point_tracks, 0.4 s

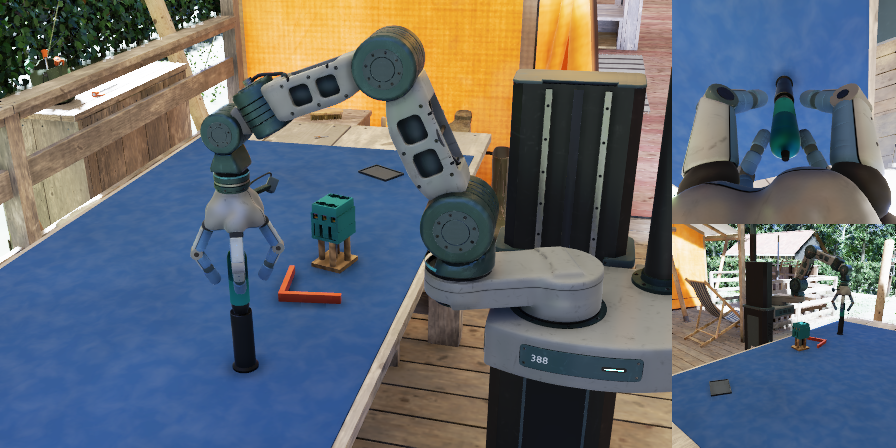R -168 85 1413, 3 92 40, 13 39 -91, 65, tips 0 -42 157, 41 0 157, 0 42 158, -42 0 157. Base. Camera 823, -3 -92 -40
0: (233.3, 208.3, 1.365)
1: (238.1, 261.4, 1.452)
2: (239.0, 283.2, 1.375)
3: (0.000, -0.042, 0.157)
4: (0.041, 0.000, 0.157)
5: (0.000, 0.042, 0.158)
6: (-0.042, 0.000, 0.157)
base: (0.000, 0.000, 0.000)

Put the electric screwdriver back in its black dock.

0: (230.7, 165.9, 1.334)
1: (235.9, 222.8, 1.421)
2: (236.7, 242.9, 1.343)
6: (-0.041, 0.000, 0.157)
